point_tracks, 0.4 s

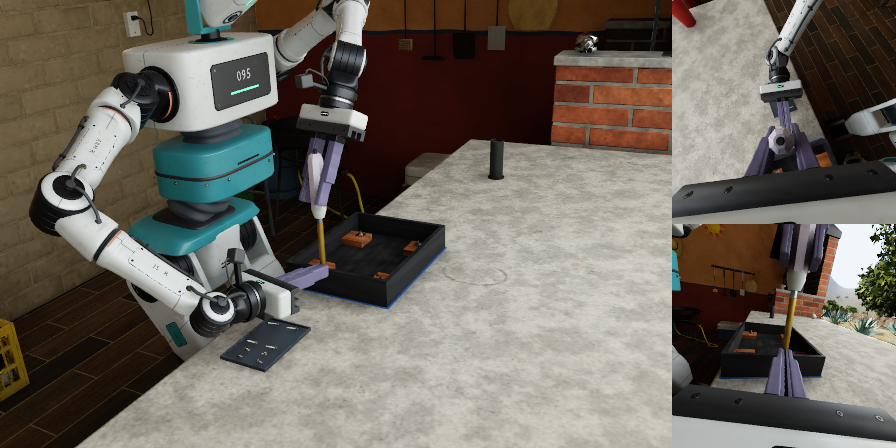R -31 91 1267, 67 -23 70, 74 22 -64, 2. L -41 -49 1208, -24 97 4, -75 -21 63, 28. Base. Camera 637, -5 -93 -38
0: (273.0, 288.6, 1.182)
1: (314.9, 268.6, 1.274)
2: (323.0, 271.5, 1.260)
10: (327.9, 132.8, 1.204)
11: (303.2, 194.1, 1.224)
12: (322.2, 198.8, 1.193)
base: (0.000, 0.000, 0.000)

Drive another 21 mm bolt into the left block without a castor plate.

0: (273.2, 287.6, 1.182)
1: (315.2, 267.3, 1.273)
2: (322.7, 270.0, 1.260)
10: (328.3, 133.4, 1.205)
11: (309.0, 195.9, 1.216)
12: (316.9, 197.9, 1.204)
